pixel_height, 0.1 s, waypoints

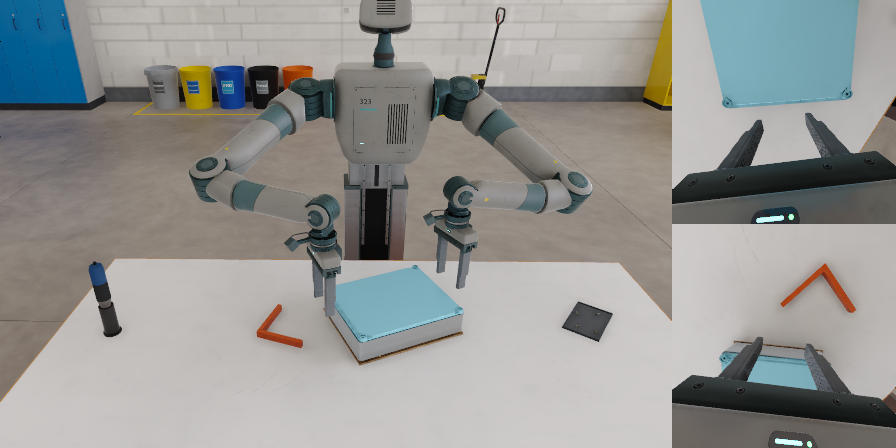R -36 779 1071, 0 100 -1, -35 1 94, 78. L 319 786 1199, 0 100 0, -45 0 89, 78. Base. Camera 896, 0 46 89, 100 1 0

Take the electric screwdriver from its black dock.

R291293139500508500511 L470275116500474500534 B499501501
